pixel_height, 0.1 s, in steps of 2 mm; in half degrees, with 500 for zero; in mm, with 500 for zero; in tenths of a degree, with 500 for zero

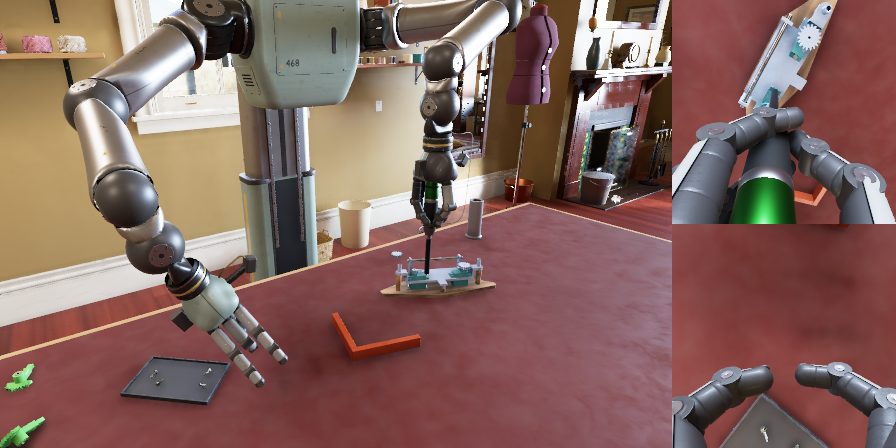R -159 437 621, 42 87 28, 54 0 -84, 15, tips 0 -17 128, 23 102 129, 0 16 130, -23 103 129. L 202 318 873, 0 100 -2, 54 -2 -84, 22, tips 0 10 145, 23 5 140, 0 -29 148, -23 4 141. Base. Camera 1256, -1 35 94, 100 2 0

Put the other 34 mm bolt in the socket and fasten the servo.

R247339410500500500499t500500500i500500501m500500500r500500500 L433220466500500500485t500475486i500499500m500538485r500500499 B500500500
